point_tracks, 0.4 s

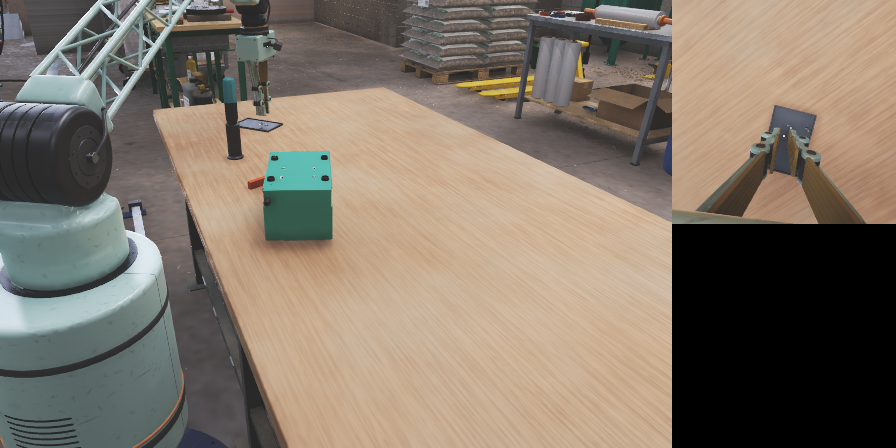R -248 -393 1779, 3 87 50, -36 47 -81, 16. Base. Camera 538, 0 -89 -46
0: (257.9, 70.6, 1.719)
1: (264.2, 105.0, 1.793)
2: (259.1, 108.2, 1.764)
base: (0.000, 0.000, 0.000)

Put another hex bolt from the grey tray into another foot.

0: (258.5, 70.9, 1.718)
1: (265.0, 105.9, 1.788)
2: (257.4, 108.3, 1.763)
